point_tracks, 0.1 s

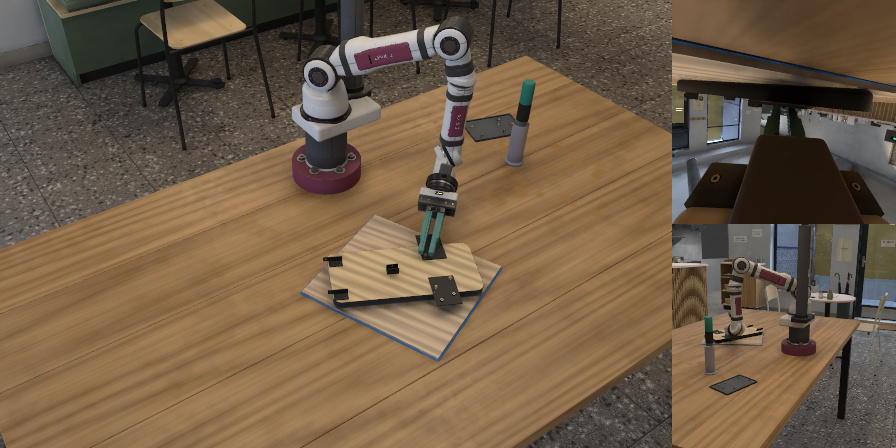R 191 52 1472, -26 85 -46, 96 18 -20, 10. Camera 1045, 0 -76 -65
0: (437.0, 200.1, 1.527)
1: (418.9, 246.5, 1.475)
2: (433.0, 249.2, 1.469)

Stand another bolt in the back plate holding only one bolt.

0: (438.7, 193.7, 1.520)
1: (419.6, 239.9, 1.468)
2: (435.7, 243.0, 1.461)
